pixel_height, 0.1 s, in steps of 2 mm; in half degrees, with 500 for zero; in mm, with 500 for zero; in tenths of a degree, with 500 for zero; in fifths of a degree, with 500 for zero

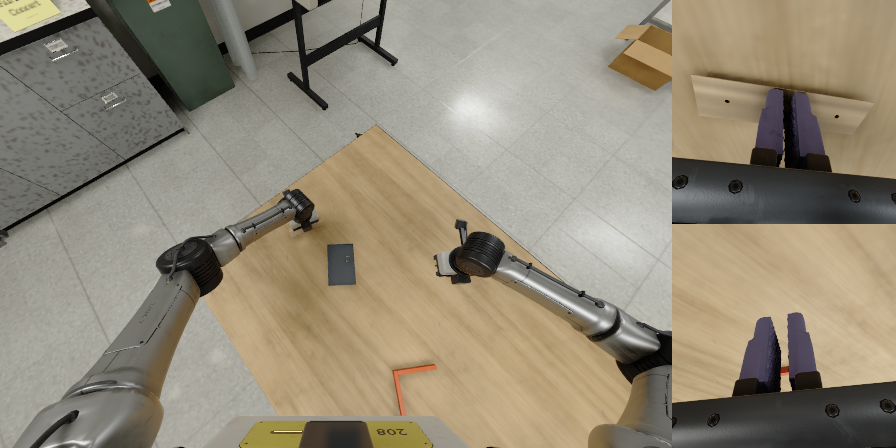R 302 663 125, 0 100 0, 100 0 1, 10. L -113 826 320, 0 100 1, 91 0 41, 7. Base. Head 0 69. Camera 1612, 0 93 37, 100 0 0

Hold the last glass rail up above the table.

R444269474 L305224405500502500493
